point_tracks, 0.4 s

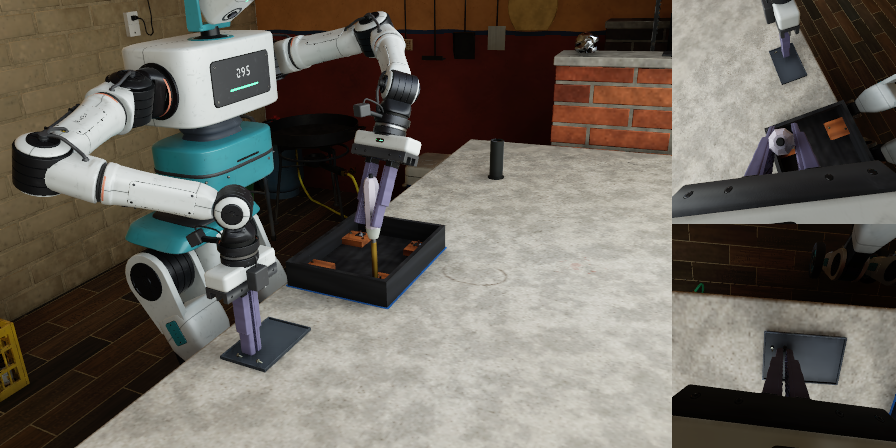R -149 211 1148, 6 92 38, 55 -35 76, 5. L 63 -9 1270, -23 97 4, -75 -21 63, 28. Base. Camera 637, -5 -93 -38
0: (242.3, 282.9, 1.103)
1: (245.4, 347.4, 1.139)
2: (254.6, 340.4, 1.158)
10: (382.2, 157.8, 1.265)
11: (358.1, 215.9, 1.285)
12: (377.4, 220.9, 1.255)
base: (0.000, 0.000, 0.000)

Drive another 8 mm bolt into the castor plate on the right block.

0: (241.9, 284.9, 1.105)
1: (244.5, 349.5, 1.140)
2: (254.7, 341.8, 1.161)
10: (381.9, 160.6, 1.266)
11: (363.1, 219.9, 1.278)
12: (371.1, 222.0, 1.265)
